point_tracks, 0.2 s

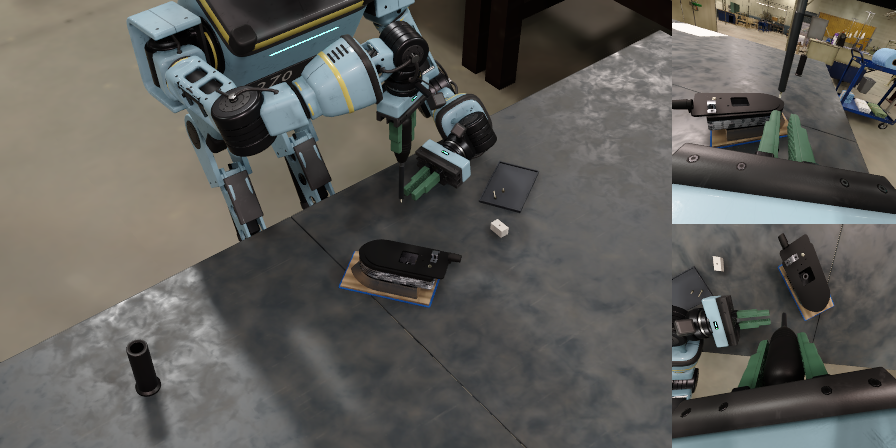R 127 -161 1773, 4 73 68, -57 58 -59, 35. L 159 -68 1917, -69 62 -38, -71 -46 53, 12. Base. Camera 2164, -4 -72 -69
0: (402.1, 86.9, 1.691)
1: (409.1, 131.5, 1.789)
2: (394.0, 146.6, 1.757)
10: (449.1, 156.0, 1.962)
11: (406.2, 186.9, 1.925)
12: (417.7, 193.7, 1.908)
base: (0.000, 0.000, 0.000)

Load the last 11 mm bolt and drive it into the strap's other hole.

0: (411.0, 94.3, 1.667)
1: (413.0, 144.1, 1.754)
2: (407.5, 149.7, 1.743)
10: (462.5, 146.1, 1.960)
11: (420.4, 182.8, 1.943)
12: (431.6, 189.6, 1.925)
